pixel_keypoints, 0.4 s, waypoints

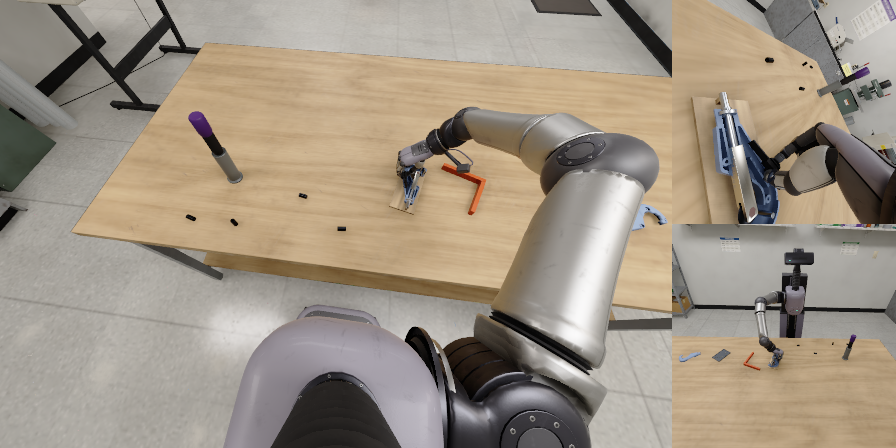R 202 -150 666, 0 32 95, -100 8 -3, 7, tips 13 25 105, 13 50 105, 6 38 53, -9 36 47. Base. Head 8 64. Camera 573, 0 -44 -90

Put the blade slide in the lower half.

R580387509569425507563425508t501513496i502488496m500500500r500500500 B500500500
